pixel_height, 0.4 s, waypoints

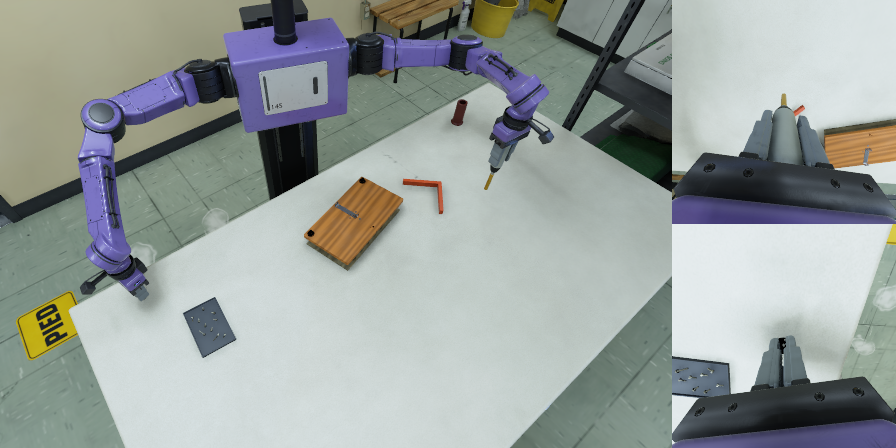R -531 1036 552, 0 100 0, -78 0 62, 8. L 460 818 860, 0 100 0, -85 0 -53, 32. Base. Camera 1088, 0 79 61, 100 0 0

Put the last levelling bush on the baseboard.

R155285087500571500497 L499157271500500500468 B500500500
